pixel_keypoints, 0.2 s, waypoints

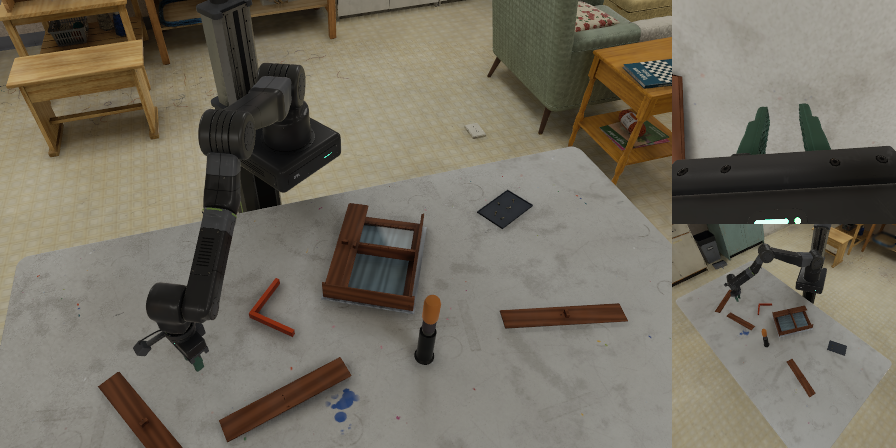R -331 316 1261, 3 70 71, -71 -48 51, 32. Base. Camera 1172, -3 -70 -71

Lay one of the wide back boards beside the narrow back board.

R345658500 B503445500
